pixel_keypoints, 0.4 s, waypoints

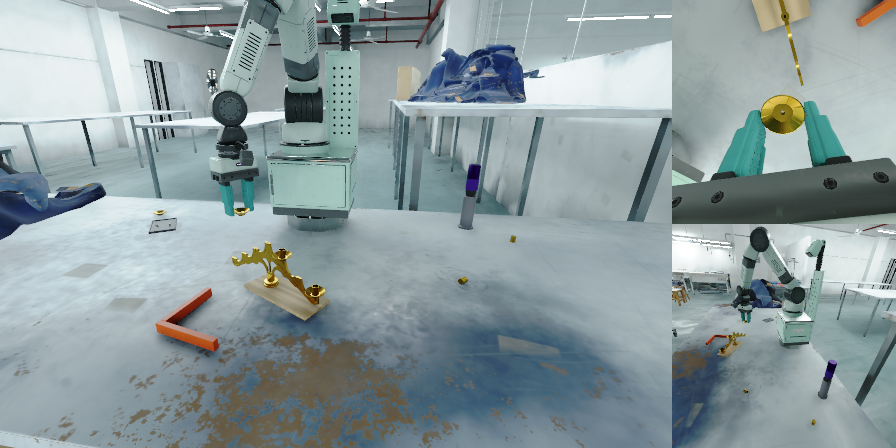R -231 -39 772, 0 93 37, -70 26 -66, 41. Camera 401, 0 -93 -36

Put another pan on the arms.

R404411436419486440400496439
